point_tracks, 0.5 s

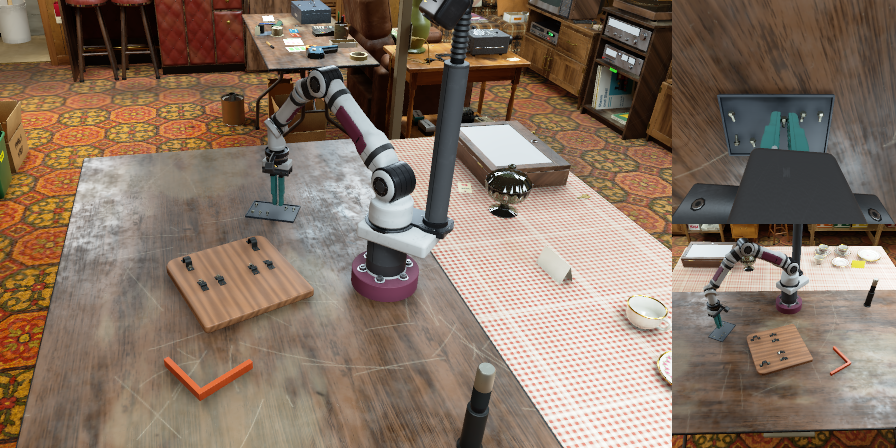R -175 -70 1826, -3 85 53, 96 16 -21, 8. Camera 932, 3 -85 -52
0: (276.2, 164.3, 1.763)
1: (272.7, 199.3, 1.829)
2: (281.5, 200.7, 1.823)

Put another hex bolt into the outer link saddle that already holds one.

0: (267.7, 155.5, 1.718)
1: (264.6, 191.3, 1.785)
2: (271.0, 192.6, 1.781)
